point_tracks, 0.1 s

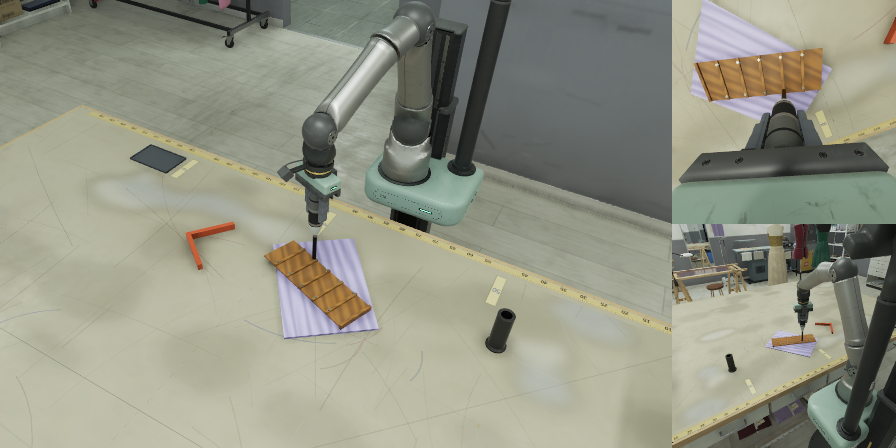R -47 -28 1346, -6 76 65, -64 -53 56, 36. Base. Camera 1030, 5 -76 -65
0: (317.2, 170.0, 1.268)
1: (322.7, 217.3, 1.330)
2: (308.2, 205.2, 1.362)
base: (0.000, 0.000, 0.000)

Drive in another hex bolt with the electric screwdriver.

0: (317.1, 171.1, 1.270)
1: (317.9, 214.4, 1.342)
2: (312.7, 210.0, 1.354)
